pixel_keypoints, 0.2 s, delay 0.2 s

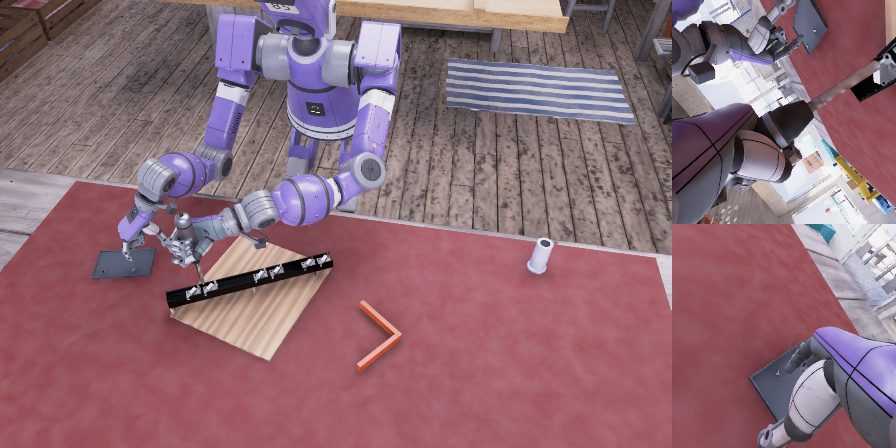R -482 66 1402, 11 63 77, -87 43 -23, 50, tips 15 2 125, 15 92 125, 6 44 74, -10 40 66. L -351 85 1175, -50 70 -50, 85 29 -44, 0, tips 36 -66 101, 20 -36 70, 6 -35 69, -9 -32 65. Base. Camera 1082, -1 -72 -70

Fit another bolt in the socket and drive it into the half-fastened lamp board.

R292488513326534498296545508t501501499i500500500m500500499r500500499 L371498499340560500333555500t498496497i502493486m499492489r499489488 B500500500
